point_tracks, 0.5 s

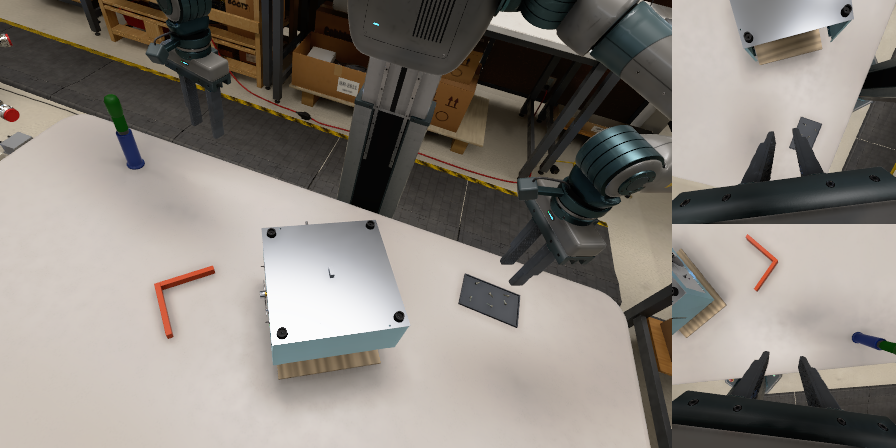R -281 -216 812, -12 62 78, -82 -50 27, 54. L 319 81 668, -13 62 78, -10 -79 61, 32. Base. Camera 805, 13 -62 -77
0: (196.9, 72.8, 0.719)
1: (218.6, 131.4, 0.802)
2: (194.0, 116.9, 0.822)
10: (552.0, 227.6, 0.574)
11: (507.5, 256.0, 0.683)
12: (518.8, 281.0, 0.652)
base: (0.000, 0.000, 0.000)

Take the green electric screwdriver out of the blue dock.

0: (141.1, 48.2, 0.743)
1: (168.1, 107.6, 0.826)
2: (144.6, 93.6, 0.846)
10: (552.0, 227.7, 0.575)
11: (507.4, 256.1, 0.684)
12: (518.7, 281.1, 0.652)
